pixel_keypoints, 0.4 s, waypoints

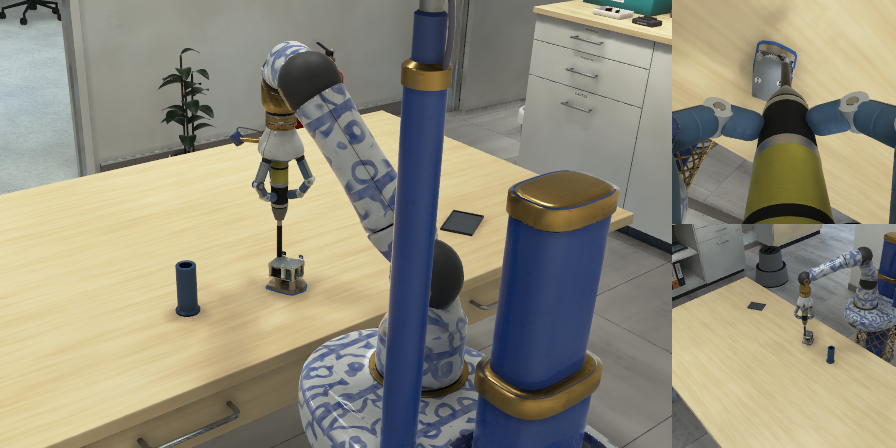R -109 -52 1704, -3 90 43, 68 -30 67, 29, tips 0 -22 132, 23 10 132, -16 11 132. Base. Camera 884, 3 -90 -43

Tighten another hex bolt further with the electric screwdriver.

R444384503439472506451465501t500515489i478488486m518488485 B500500500
